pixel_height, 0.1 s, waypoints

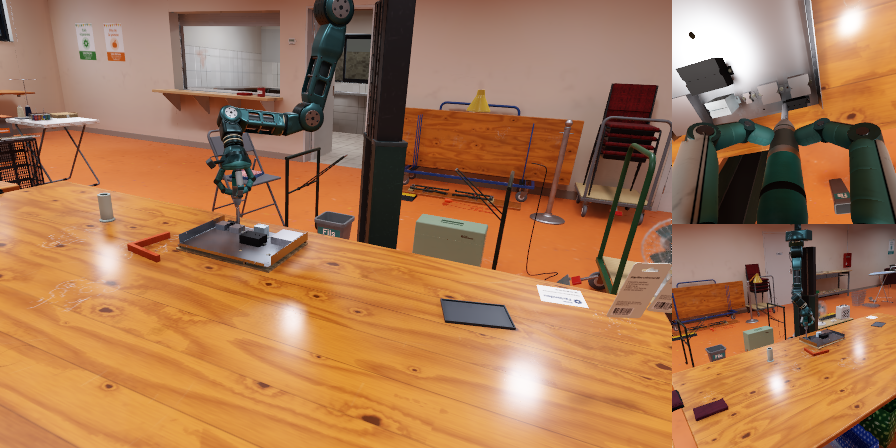R -293 376 1272, 3 100 1, -38 0 92, 24, tips 0 -21 134, 18 11 134, -17 10 133. Base. Camera 494, 2 34 94, 100 -5 0

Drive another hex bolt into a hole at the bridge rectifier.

R237197114501500500485t500510494i482498489m513486487 B500500501
